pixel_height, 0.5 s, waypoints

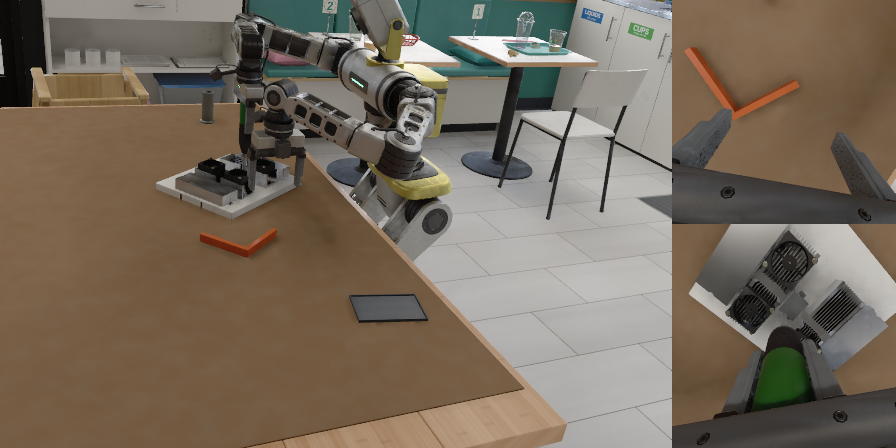R -169 631 1807, -1 100 0, -39 0 92, 37. L -71 665 1536, 0 100 0, 92 0 39, 100. Base. Camera 818, 5 44 90, 99 -11 0

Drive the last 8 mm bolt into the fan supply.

R245128180500500500463 L274182153 B500500500
